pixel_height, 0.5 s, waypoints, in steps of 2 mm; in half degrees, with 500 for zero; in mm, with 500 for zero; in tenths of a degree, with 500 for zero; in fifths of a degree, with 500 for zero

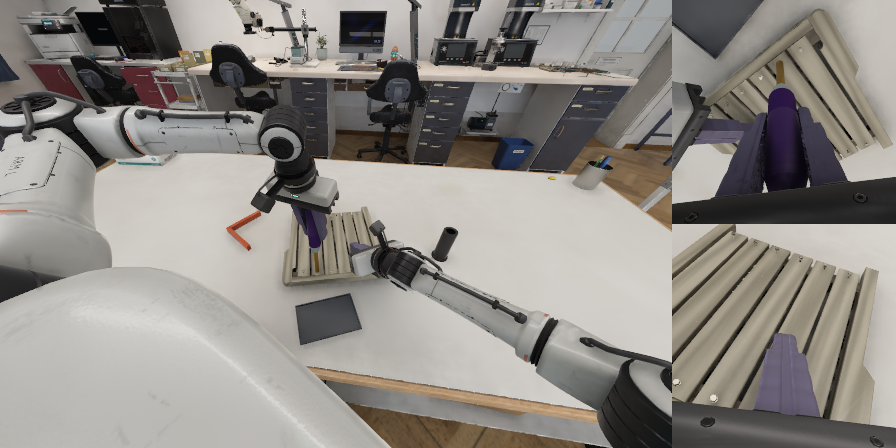R 56 503 454, -31 58 76, 92 0 38, 0. L -49 372 386, 10 97 22, -92 1 39, 30. Base. Head 38 42. Camera 1307, 0 67 74, 100 0 0

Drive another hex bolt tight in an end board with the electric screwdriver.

R354248397498501499501 L314231465500500501490 B500500500 E501500
